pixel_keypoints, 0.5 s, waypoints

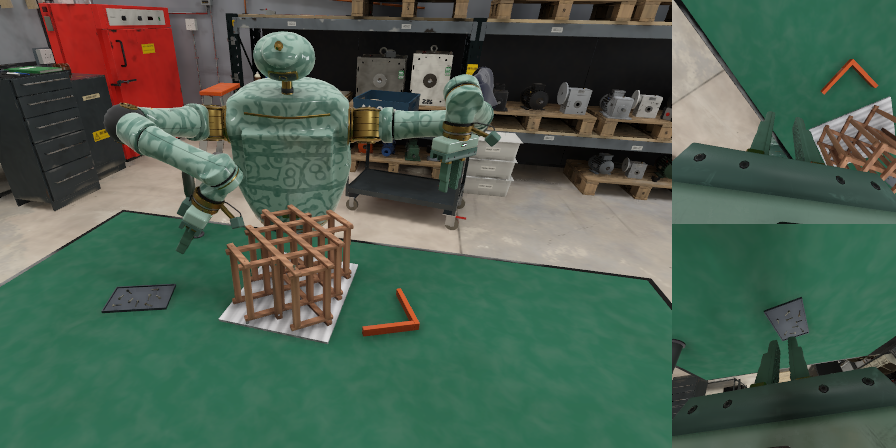R -363 51 921, -54 77 35, 1 42 -91, 13. L 276 -95 948, -2 88 47, -82 26 -51, 26. Base. Camera 628, 2 -88 -47

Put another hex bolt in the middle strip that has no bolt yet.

R351533567330575563326587566 L619369500
